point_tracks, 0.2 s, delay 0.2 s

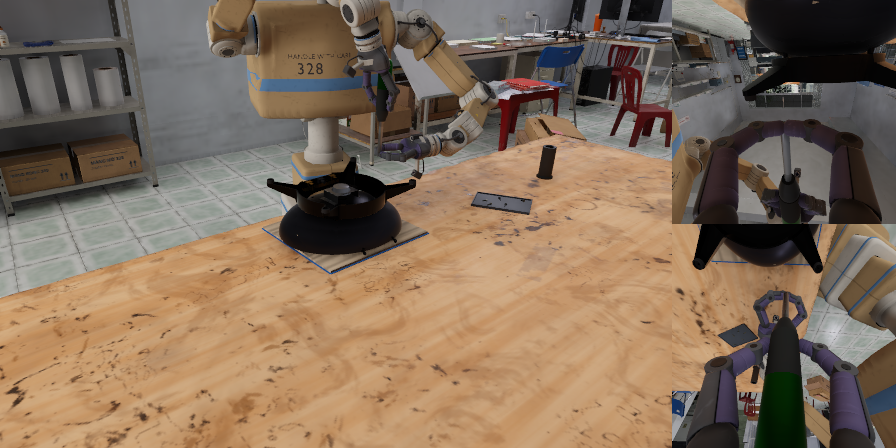R 116 -292 1233, 27 74 61, -62 -35 70, 25, tips 0 -21 145, 0 21 146. L 107 -176 1286, -89 21 -41, 46 38 -80, 0, tips 0 7 130, 0 -6 130. Base. Camera 542, 0 -90 -43
0: (371.5, 56.8, 1.160)
1: (389.1, 105.0, 1.217)
2: (376.4, 101.6, 1.249)
3: (0.000, -0.021, 0.145)
4: (0.000, 0.021, 0.146)
10: (415.8, 146.9, 1.336)
11: (379.1, 154.8, 1.278)
12: (375.0, 152.6, 1.294)
13: (0.000, 0.007, 0.130)
14: (0.000, -0.006, 0.130)
base: (0.000, 0.000, 0.000)

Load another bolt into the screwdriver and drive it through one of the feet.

0: (371.4, 56.0, 1.159)
1: (387.0, 103.7, 1.221)
2: (378.4, 101.4, 1.243)
3: (0.000, 0.006, 0.132)
4: (0.000, -0.017, 0.125)
10: (415.4, 147.3, 1.336)
11: (378.8, 155.3, 1.279)
12: (374.6, 153.1, 1.295)
13: (0.000, 0.010, 0.130)
14: (0.000, -0.008, 0.130)
